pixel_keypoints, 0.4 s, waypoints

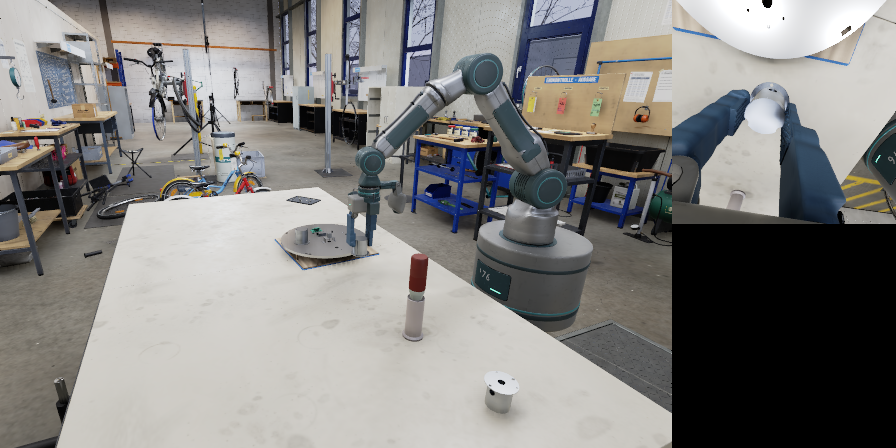R 95 53 1169, -1 94 33, 94 -11 33, 42. Base. Camera 530, 1 -94 -33

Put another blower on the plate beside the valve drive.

R511456559504510557518506557 B500500500
